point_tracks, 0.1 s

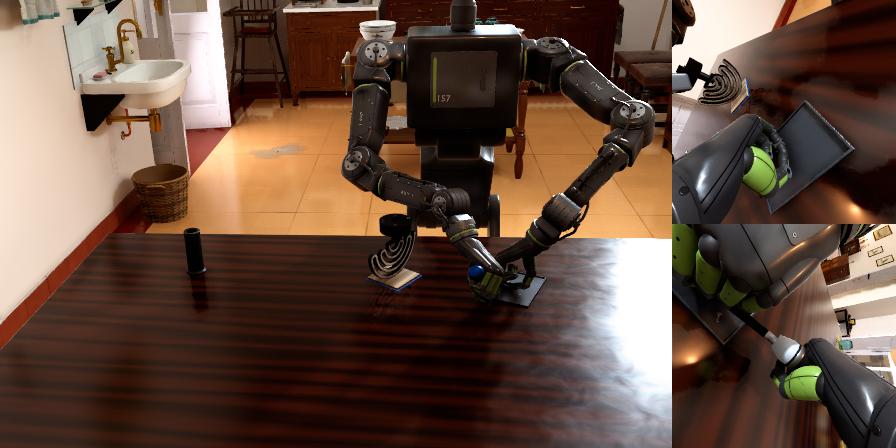R 294 171 1555, -25 97 -1, 87 22 -43, 0, tips 35 63 103, 20 37 69, 6 35 69, -9 31 65, -22 30 62. L 402 152 1680, 2 98 21, 81 11 -58, 0, tips 17 -42 106, 19 -51 107, 7 -45 63, -10 -43 56, -22 -42 51. Base. Camera 828, -4 -92 -40
0: (489.8, 249.2, 1.556)
1: (471.0, 303.5, 1.559)
2: (480.2, 306.1, 1.551)
3: (0.035, 0.063, 0.103)
4: (0.020, 0.037, 0.069)
5: (0.006, 0.035, 0.069)
6: (-0.009, 0.031, 0.065)
7: (-0.022, 0.030, 0.062)
10: (514.9, 238.7, 1.654)
11: (517.2, 291.0, 1.674)
12: (508.8, 289.6, 1.686)
13: (0.017, -0.042, 0.106)
14: (0.019, -0.051, 0.107)
15: (0.007, -0.045, 0.063)
16: (-0.010, -0.043, 0.056)
17: (-0.022, -0.042, 0.051)
base: (0.000, 0.000, 0.000)

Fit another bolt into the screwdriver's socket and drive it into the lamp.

0: (490.1, 249.1, 1.557)
1: (471.3, 303.3, 1.561)
2: (480.4, 305.9, 1.552)
3: (0.034, 0.065, 0.102)
4: (0.020, 0.044, 0.058)
5: (0.006, 0.044, 0.055)
6: (-0.011, 0.041, 0.055)
7: (-0.021, 0.040, 0.049)
10: (515.0, 239.0, 1.654)
11: (517.5, 291.4, 1.674)
12: (509.0, 289.9, 1.686)
13: (0.022, -0.064, 0.089)
14: (0.024, -0.030, 0.089)
17: (-0.021, -0.042, 0.051)
